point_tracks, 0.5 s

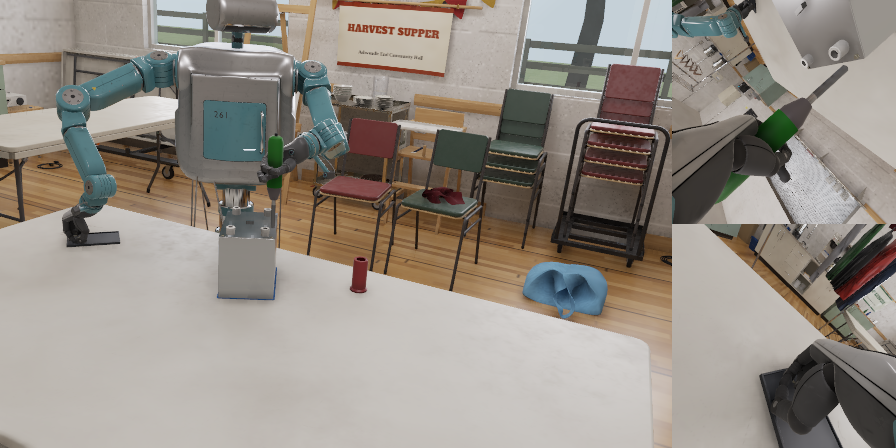R -769 58 1793, -7 94 33, -85 -23 47, 0, tips 18 39 106, 19 52 108, 7 44 68. L -142 -109 1374, -9 48 -87, 99 -5 -13, 0, tips 18 -62 117, 22 -68 124, 5 -38 120. Base. Camera 1459, 7 -94 -33
0: (72.5, 204.2, 1.754)
1: (77.7, 243.6, 1.789)
2: (73.4, 241.9, 1.798)
3: (0.018, 0.039, 0.106)
4: (0.019, 0.052, 0.108)
5: (0.007, 0.044, 0.068)
10: (281.5, 154.8, 1.479)
11: (276.8, 174.6, 1.373)
12: (268.2, 175.2, 1.376)
13: (0.018, -0.062, 0.117)
14: (0.022, -0.068, 0.124)
15: (0.005, -0.038, 0.120)
base: (0.000, 0.000, 0.000)

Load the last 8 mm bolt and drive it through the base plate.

0: (81.3, 191.1, 1.743)
1: (85.9, 231.0, 1.777)
2: (82.6, 229.1, 1.789)
3: (0.018, 0.040, 0.106)
4: (0.020, 0.050, 0.106)
5: (0.007, 0.044, 0.069)
10: (271.5, 150.0, 1.493)
11: (266.7, 177.7, 1.399)
12: (258.3, 177.7, 1.402)
13: (0.022, -0.079, 0.107)
14: (0.020, -0.051, 0.118)
15: (0.005, -0.033, 0.117)
